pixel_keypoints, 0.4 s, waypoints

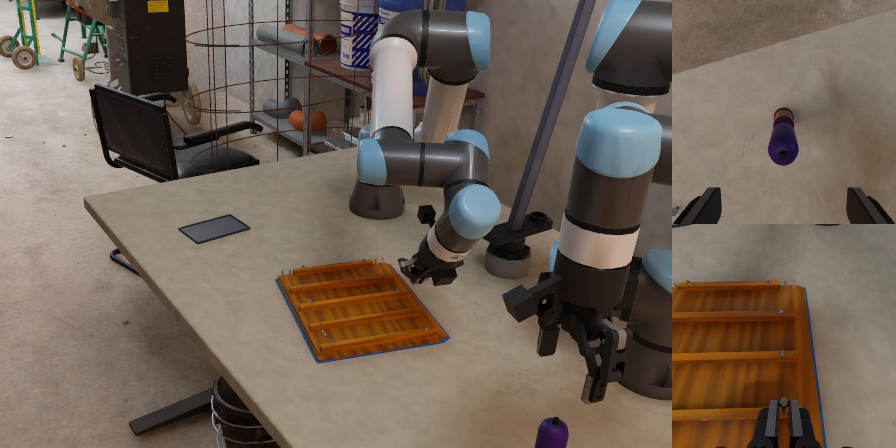R 161 97 1388, -22 43 88, 96 -9 28, 6. L 267 165 832, -4 90 43, -30 -42 86, 84. Camera 1547, 4 -90 -43

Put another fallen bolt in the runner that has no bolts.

R606563502575588505588585505 L751578498706674500758756500
